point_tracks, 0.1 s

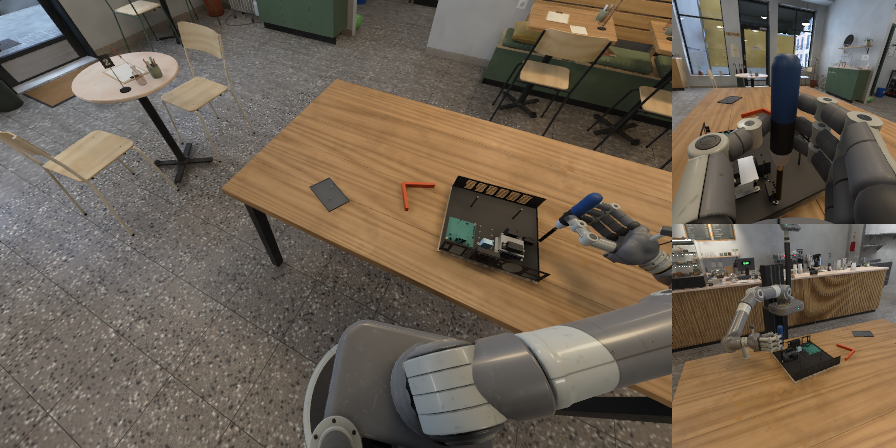R 684 -23 729, -68 -63 37, 73 -56 39, 26, tips 0 -27 175, 30 23 178, 0 23 178, -30 22 178. Base. Head 12 56. Camera 782, 0 -56 -83
0: (624.1, 242.7, 0.684)
1: (574.2, 219.5, 0.720)
2: (580.1, 210.5, 0.738)
3: (0.000, -0.027, 0.175)
4: (0.030, 0.023, 0.178)
5: (0.000, 0.023, 0.178)
6: (-0.030, 0.022, 0.178)
base: (0.000, 0.000, 0.000)
head: (0.209, 0.977)

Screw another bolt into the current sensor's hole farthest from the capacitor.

0: (623.5, 242.6, 0.684)
1: (574.6, 217.9, 0.723)
2: (578.6, 211.8, 0.735)
3: (0.000, -0.004, 0.167)
4: (0.030, 0.010, 0.173)
5: (0.000, 0.010, 0.174)
6: (-0.030, 0.010, 0.173)
